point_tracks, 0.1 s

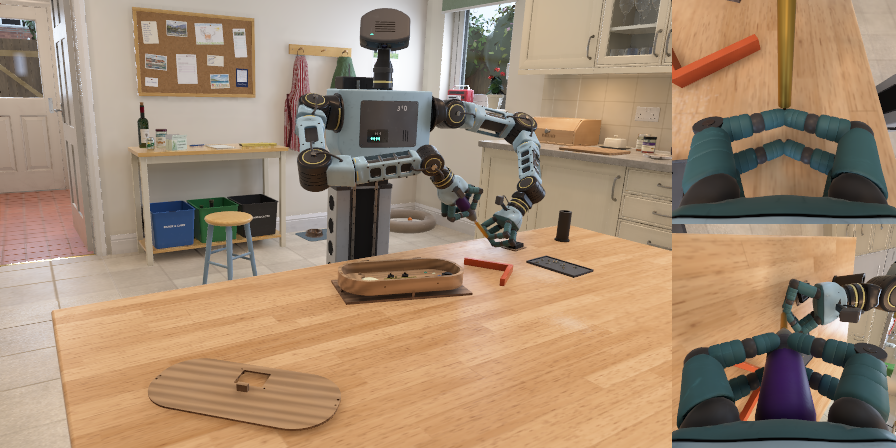R 382 -34 1503, 60 62 50, 71 -71 2, 6, tips 19 -11 108, 19 11 108, -19 13 108, -19 -13 108. L 461 62 1572, -63 76 -16, -49 -23 84, 0, tips 19 5 108, 19 -4 108, -19 -6 109, -19 6 109. Base. Camera 1228, 2 -97 -25
0: (447.0, 183.9, 1.442)
1: (464.6, 214.3, 1.503)
2: (470.8, 208.1, 1.503)
3: (0.019, -0.011, 0.108)
4: (0.019, 0.011, 0.108)
5: (-0.019, 0.013, 0.108)
6: (-0.019, -0.013, 0.108)
10: (511.1, 213.6, 1.591)
11: (485.6, 242.7, 1.581)
12: (490.4, 244.5, 1.564)
13: (0.019, 0.005, 0.108)
14: (0.019, -0.004, 0.108)
15: (-0.019, -0.006, 0.109)
16: (-0.019, 0.006, 0.109)
base: (0.000, 0.000, 0.000)

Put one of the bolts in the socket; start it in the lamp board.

0: (446.8, 183.6, 1.442)
1: (465.2, 213.2, 1.502)
2: (470.0, 208.3, 1.502)
3: (0.019, -0.001, 0.101)
4: (0.019, -0.003, 0.094)
5: (-0.019, -0.003, 0.095)
6: (-0.019, 0.003, 0.095)
10: (511.0, 213.7, 1.592)
11: (485.5, 242.9, 1.581)
12: (490.4, 244.6, 1.564)
13: (0.019, 0.009, 0.108)
14: (0.019, -0.008, 0.108)
15: (-0.019, -0.010, 0.109)
16: (-0.019, 0.010, 0.109)
